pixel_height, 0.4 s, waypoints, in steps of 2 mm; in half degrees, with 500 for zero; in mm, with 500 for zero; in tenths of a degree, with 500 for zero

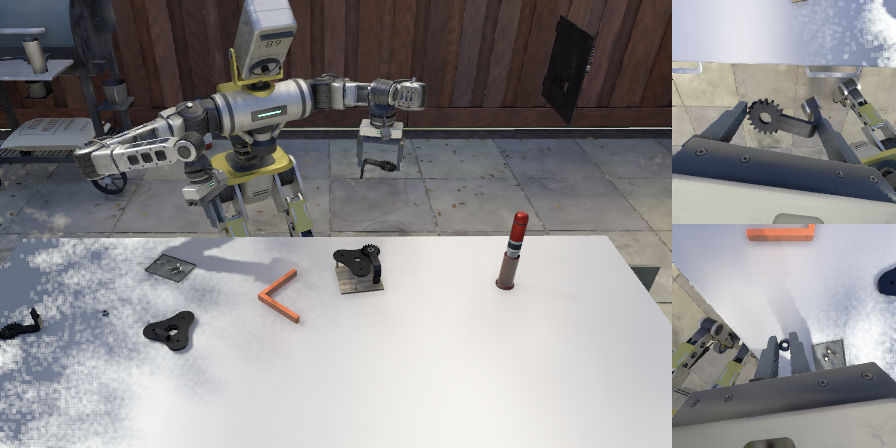R -304 787 1126, 23 97 -11, -43 0 -90, 15. L 125 710 1297, 0 100 0, -98 0 19, 97. Base. Camera 1685, 0 58 82, 100 -1 0

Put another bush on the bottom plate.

R269217461500496499485 L378163488500500500490 B500500500
